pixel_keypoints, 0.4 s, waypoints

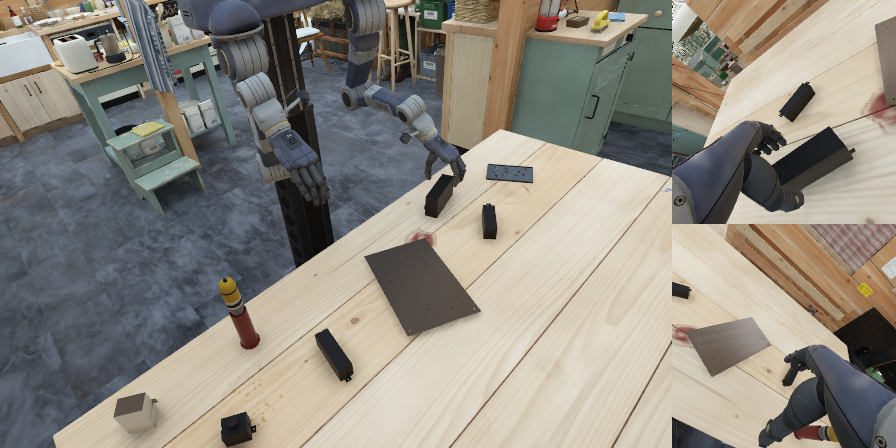R -63 -87 941, 11 77 63, 66 41 -63, 96, tips 15 -12 123, 21 106 124, 4 106 125, -13 107 122, -28 104 102. L 333 -141 1263, 11 77 63, -84 -26 48, 71, tips 15 -4 124, 21 -90 125, 4 -90 125, -12 -90 122, -28 -91 109. Base. Camera 1562, -12 -77 -62

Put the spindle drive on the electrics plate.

R464374500457430500488457500 L606393513589437514619447511t500500500i500500500r500500500l500499500
